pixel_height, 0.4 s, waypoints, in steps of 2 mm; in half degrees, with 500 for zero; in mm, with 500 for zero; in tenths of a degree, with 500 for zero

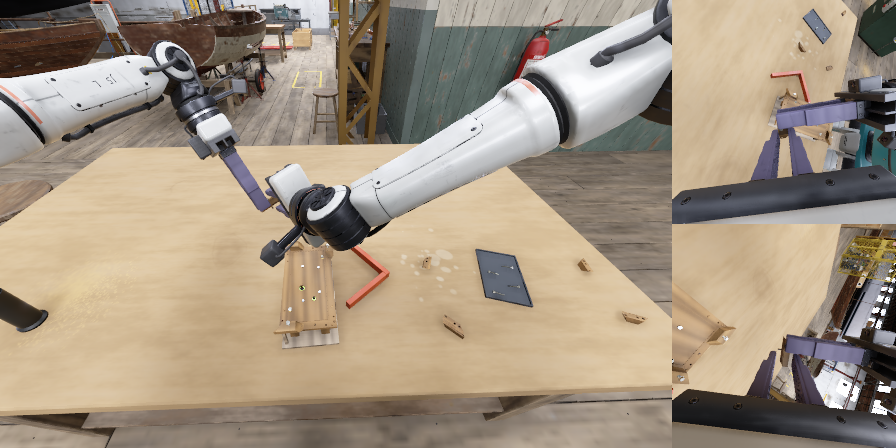R -123 305 404, -49 45 74, -44 -87 24, 29. L -154 306 390, 44 87 -24, 48 -45 -75, 16. Base. Camera 1256, 0 68 73, 100 0 0

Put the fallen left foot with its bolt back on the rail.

R277198476500500500498 L260202475500500500494 B500500500
